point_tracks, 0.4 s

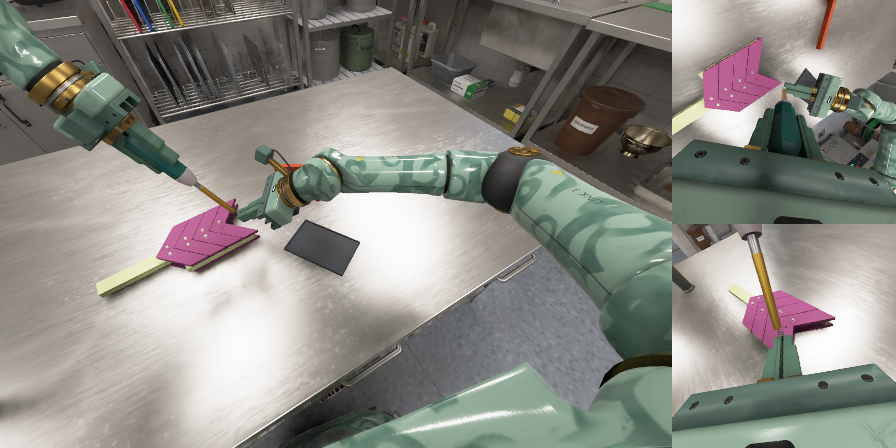R -192 -20 545, -84 32 44, 3 -79 62, 2. L -291 -106 434, 53 53 66, 85 -30 -43, 30. Base. Head -18 52. Camera 500, 0 -62 -79
0: (287.3, 192.6, 0.492)
1: (243.0, 217.4, 0.538)
2: (245.5, 209.5, 0.552)
10: (77.0, 99.0, 0.354)
11: (170.3, 153.5, 0.423)
12: (153.7, 165.7, 0.444)
base: (0.000, 0.000, 0.000)
head: (-0.321, 0.906)

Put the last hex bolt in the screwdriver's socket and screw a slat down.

0: (286.9, 192.9, 0.491)
1: (242.3, 218.4, 0.536)
2: (245.2, 209.3, 0.551)
10: (76.4, 98.5, 0.354)
11: (165.0, 156.9, 0.429)
12: (158.2, 161.9, 0.437)
head: (-0.319, 0.906)
